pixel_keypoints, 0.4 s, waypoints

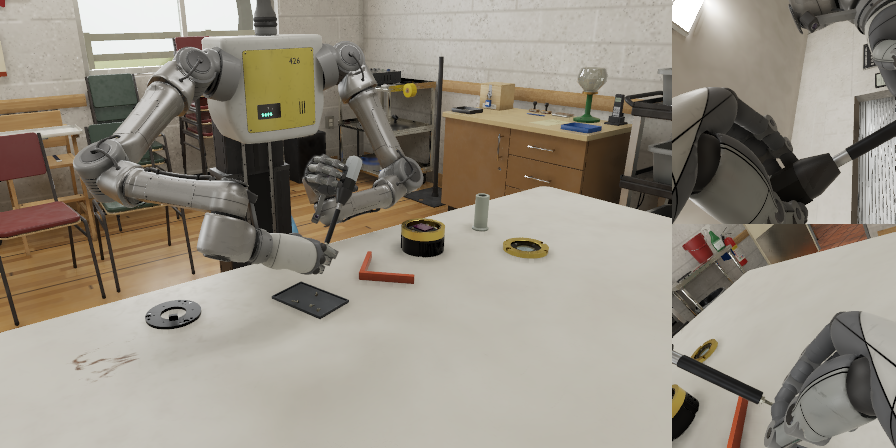R -26 57 1117, 37 11 92, 89 23 -39, 0, tips 19 45 123, 20 56 123, 7 49 68, -11 46 61. L 18 -85 1155, 66 18 -73, 64 37 67, 27, tips 15 -28 134, 26 -72 135, 7 -72 135, -11 -72 131. Base. Camera 583, -2 -94 -35

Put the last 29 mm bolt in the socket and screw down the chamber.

R461533500t499509495i501494497m500500501r500500500 L472429500513444496503435504t499469489i498515496m499507497r500505499 B500500500
